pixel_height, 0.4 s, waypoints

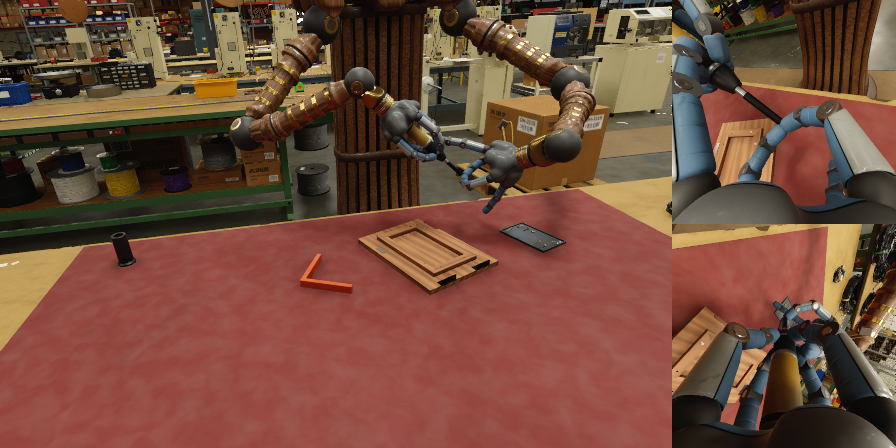R 261 348 1144, 73 68 -5, 43 -51 -74, 24, tips 0 -22 178, 24 -3 178, 3 22 177, -20 3 178. L 349 432 1139, -64 47 61, 52 -31 79, 0, tips 0 8 162, 132 0 168, 0 -8 162, -132 0 169. Base. Camera 589, -2 44 90, 100 5 0

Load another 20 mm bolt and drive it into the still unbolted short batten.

R433149241500500500485t500527483i462500473m499464475r537499474 L461176158505506499500t500498499i500500500m501501499r500500500 B500500500
